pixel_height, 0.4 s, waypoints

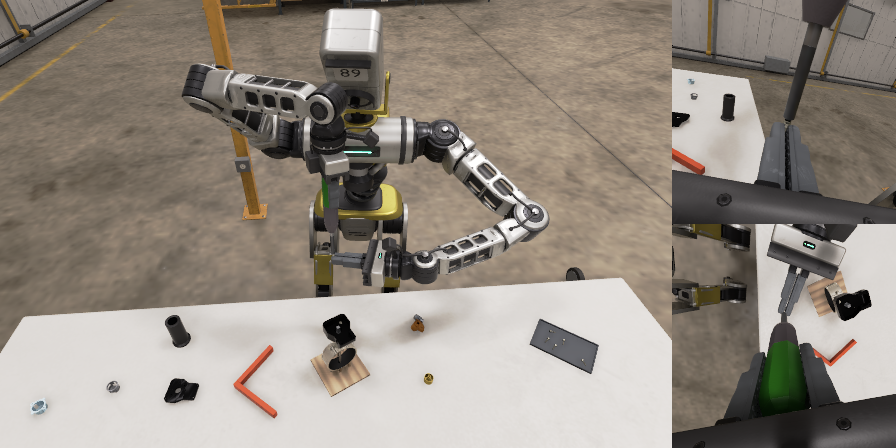R -25 513 679, 0 100 -1, 31 -1 -95, 30. L -17 697 675, -97 9 24, 24 0 97, 2. Base. Camera 944, -2 65 76, 100 3 0

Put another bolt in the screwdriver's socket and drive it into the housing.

R330199424500500500471 L336258247501500500498
